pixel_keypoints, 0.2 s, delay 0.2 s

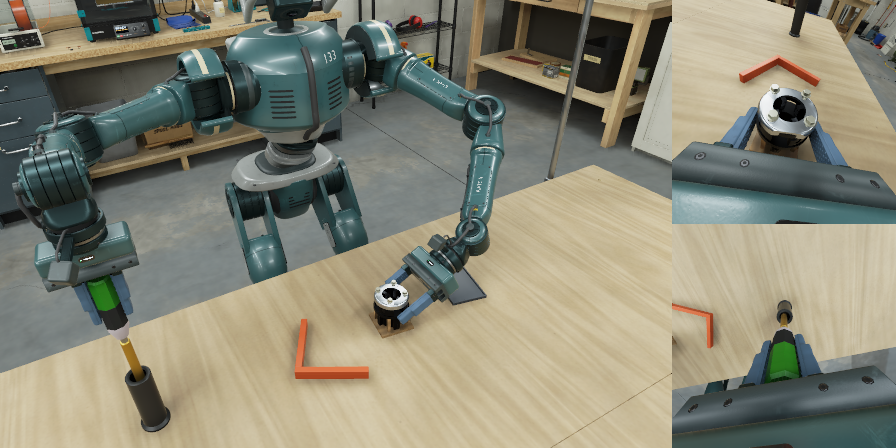R -315 120 687, 5 83 56, -90 29 -34, 31. L 112 158 964, -77 63 -6, -46 -48 75, 69. Base. Camera 721, -5 -83 -56

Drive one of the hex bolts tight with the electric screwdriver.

R278471488316575484293586494 L602562501546603496566637507
